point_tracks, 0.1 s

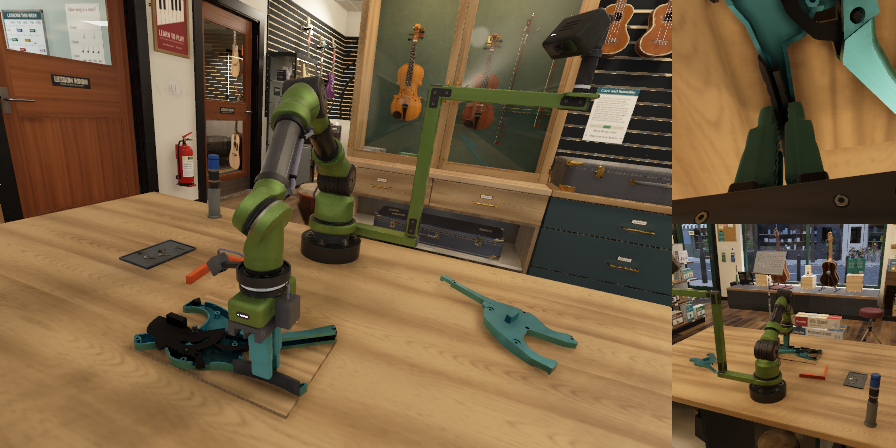R -100 199 488, -5 95 32, 36 -28 89, 10. Camera 388, 9 -94 -31
0: (263.4, 287.5, 0.450)
1: (259.2, 369.2, 0.475)
2: (270.5, 355.8, 0.501)

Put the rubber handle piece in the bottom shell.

0: (263.2, 288.7, 0.450)
1: (258.6, 368.9, 0.477)
2: (268.5, 357.1, 0.501)
